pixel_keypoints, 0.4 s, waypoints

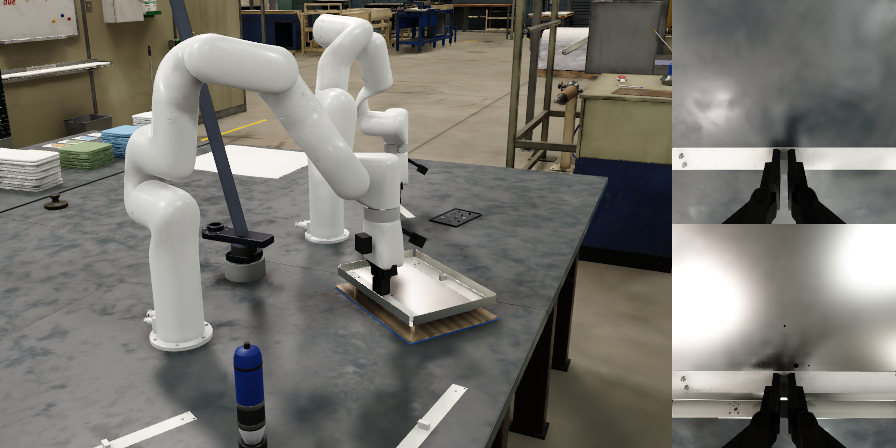R 97 127 1511, 1 95 32, 47 28 -84, 7. L 191 -89 2265, 1 95 32, 26 31 -92, 7. Camera 1432, -1 -95 -32

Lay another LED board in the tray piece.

R544509500539582505550593495 L558403500559458502557457498
